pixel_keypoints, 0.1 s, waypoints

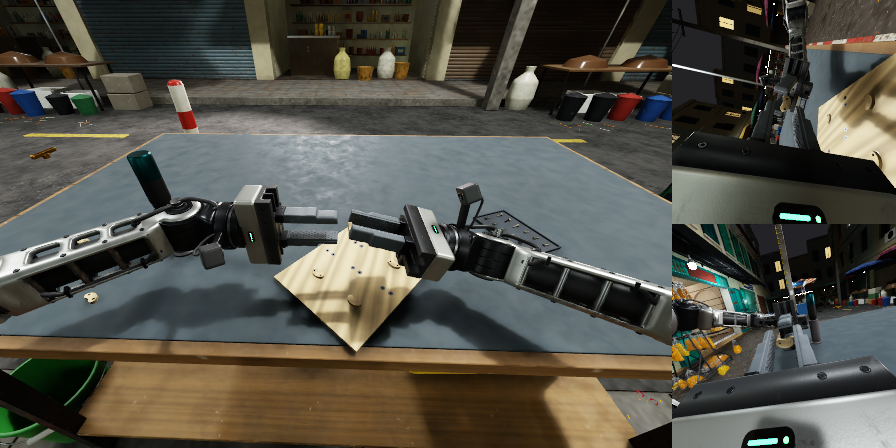R 32 2 361, -97 -23 -13, 3 -60 80, 26. L -9 5 367, 100 2 -3, 0 80 61, 26. Base. Camera 368, 0 -80 -61

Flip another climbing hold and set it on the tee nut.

R598528497521507529521495473 L423506502 B500500500
